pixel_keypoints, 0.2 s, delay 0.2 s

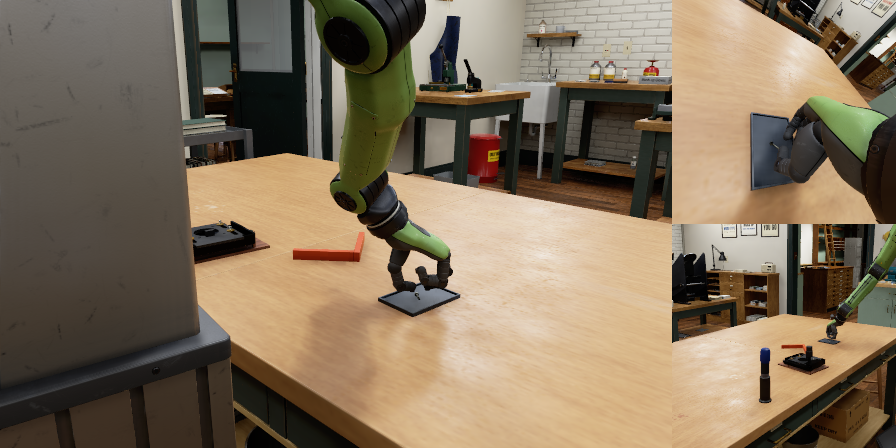R 136 112 913, 1 94 34, 99 -7 16, 4, tips 17 33 106, 18 61 108, 6 43 74, -10 40 66. Base. Camera 389, -1 -96 -29

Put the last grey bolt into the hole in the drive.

R584501506573606504590603505t500500500i500500500m500500500r500500500 B500500500
